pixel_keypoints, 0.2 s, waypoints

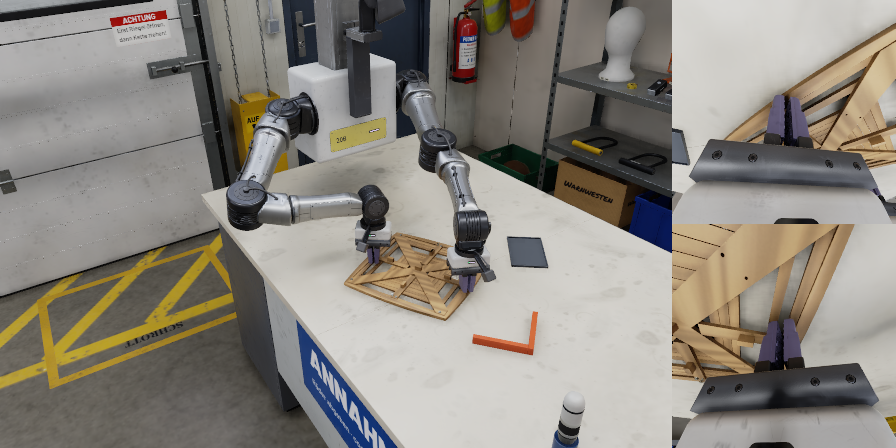R 106 91 1548, 6 86 51, -99 -3 17, 5. L 332 154 1412, 6 86 51, -99 10 -4, 5. Base. Camera 896, -6 -86 -51

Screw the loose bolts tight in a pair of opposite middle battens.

R536492500543547499531546500 L631529500623589500634588500 B500500500
